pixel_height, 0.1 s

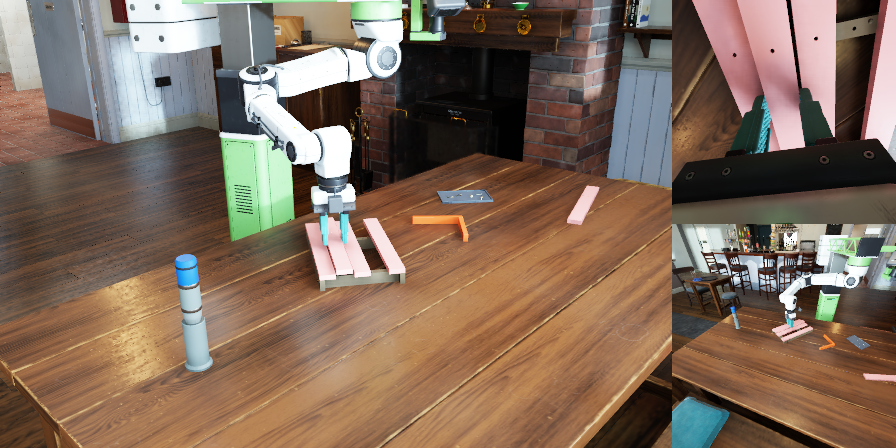R -21 569 1372, 0 100 1, 99 0 14, 34. Base. Camera 625, -1 36 93, 100 3 0

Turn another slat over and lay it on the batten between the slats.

R334238052500500500467 B500500500
